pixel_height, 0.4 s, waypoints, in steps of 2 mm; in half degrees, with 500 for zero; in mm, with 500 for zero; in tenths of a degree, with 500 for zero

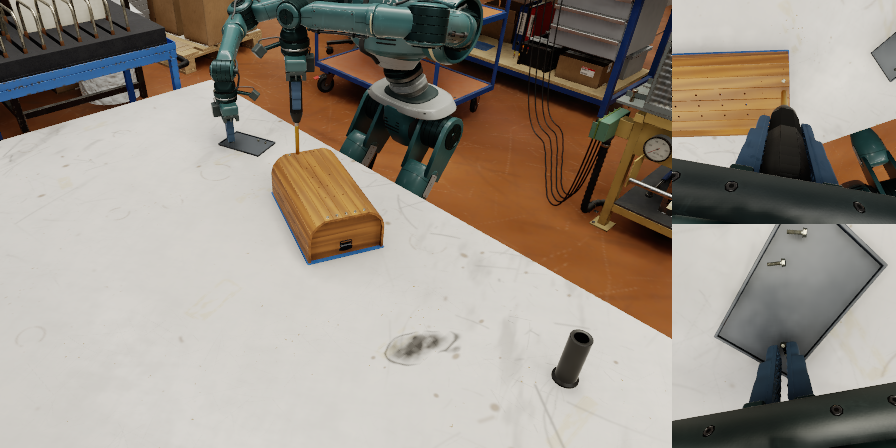R -311 801 1504, 0 100 -1, 34 -1 -94, 8. L -89 565 1249, 0 100 0, -10 0 100, 31. Base. Camera 1586, 1 60 80, 100 -1 0

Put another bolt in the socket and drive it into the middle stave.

R227136392500502500510 L295101508500500500469 B500500500
